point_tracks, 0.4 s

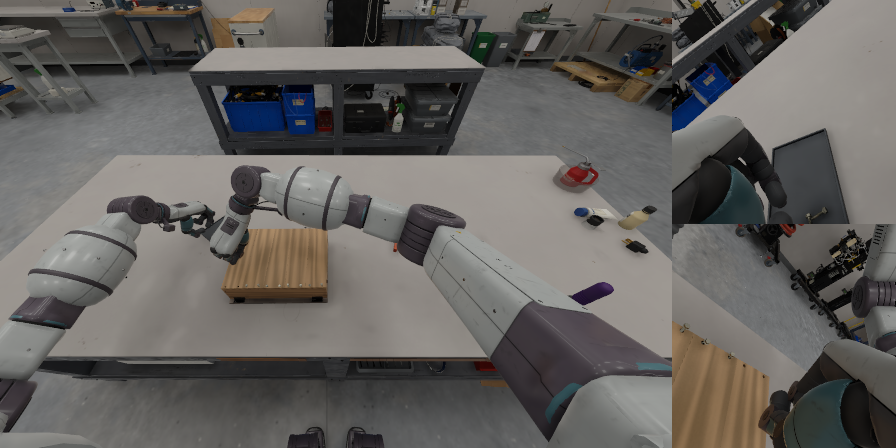R -322 90 683, -37 48 79, -39 70 -60, 0, tips 47 80 126, 30 52 79, 8 50 81. L -500 21 859, 1 62 78, -35 74 -58, 0, tips 24 -44 133, 27 -72 135, 9 -55 92. Base. Head 0 50. Camera 712, 0 -64 -77
0: (229.5, 235.3, 0.587)
1: (231.7, 249.9, 0.689)
2: (227.2, 255.0, 0.677)
3: (0.047, 0.080, 0.126)
4: (0.030, 0.052, 0.079)
5: (0.008, 0.050, 0.081)
10: (188.3, 207.3, 0.765)
11: (202.8, 230.4, 0.853)
12: (206.4, 226.5, 0.865)
13: (0.024, -0.044, 0.133)
14: (0.027, -0.072, 0.135)
15: (0.009, -0.055, 0.092)
base: (0.000, 0.000, 0.000)
head: (-0.001, 0.874)

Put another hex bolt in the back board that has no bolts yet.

0: (229.5, 235.2, 0.588)
1: (231.7, 249.9, 0.689)
2: (227.3, 254.9, 0.677)
3: (0.047, 0.080, 0.127)
4: (0.030, 0.052, 0.080)
10: (198.1, 213.3, 0.785)
11: (210.4, 236.2, 0.870)
12: (214.0, 232.4, 0.882)
15: (0.009, -0.055, 0.093)
